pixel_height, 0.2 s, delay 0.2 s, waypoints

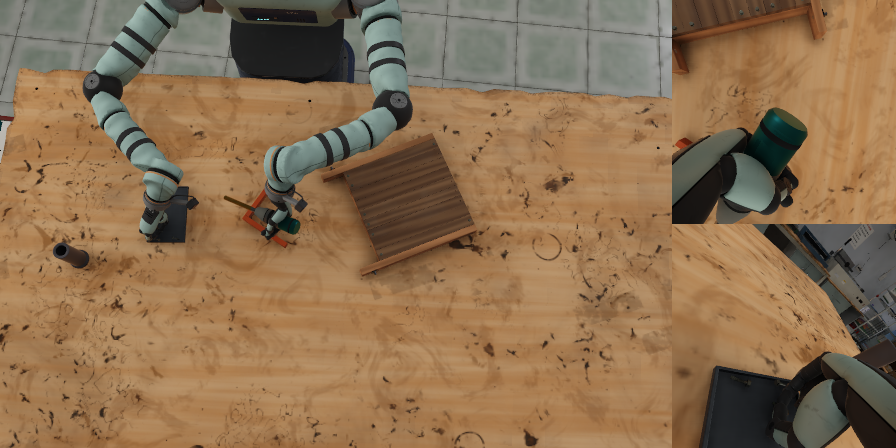R -439 1465 359, 0 100 0, -63 0 -77, 0, tips 15 33 90, 16 44 91, 6 37 58. L -148 1316 312, -52 41 -75, -32 -91 -27, 0, tips 11 -42 99, 16 -41 102, 4 -30 97. Base. Camera 1466, 1 97 25, 100 -1 0

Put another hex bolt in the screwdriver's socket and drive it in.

R159230001500501499500t500501499i500498499m500500501 L267235150499501499500t509481489i501510495m500499501 B501499500
